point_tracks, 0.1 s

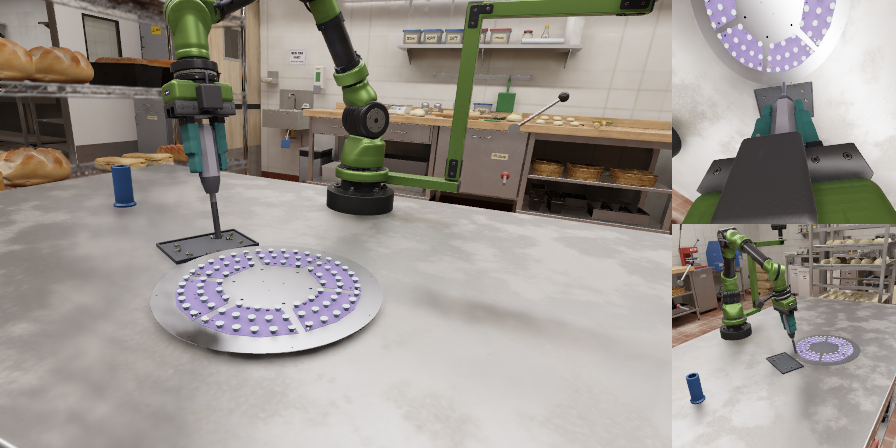R -203 -95 632, 9 98 16, -73 18 -66, 30. Camera 263, 5 -95 -30
0: (196.1, 84.9, 0.613)
1: (221.8, 162.0, 0.649)
2: (192.1, 164.4, 0.616)

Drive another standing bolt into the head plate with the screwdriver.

0: (195.1, 87.6, 0.618)
1: (212.1, 164.7, 0.644)
2: (200.3, 165.7, 0.631)
